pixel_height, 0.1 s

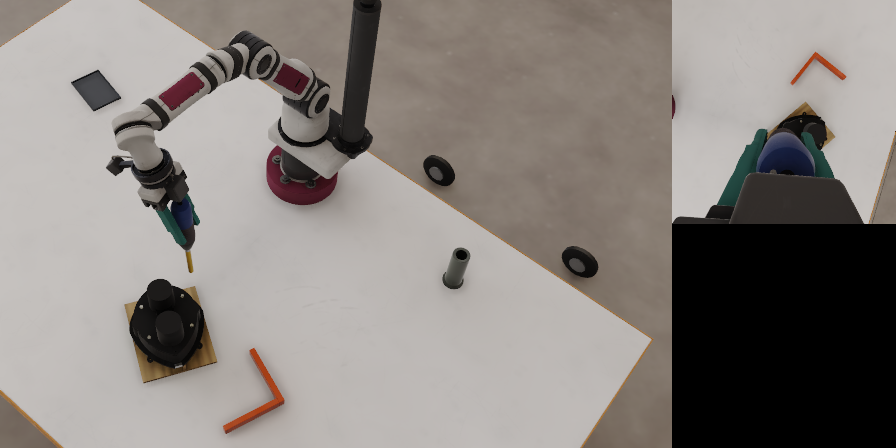R -186 1309 861, 28 95 -13, -44 1 -90, 36. Camera 1655, 5 83 56, 100 -6 0

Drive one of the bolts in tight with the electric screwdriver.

R158238324499521501464
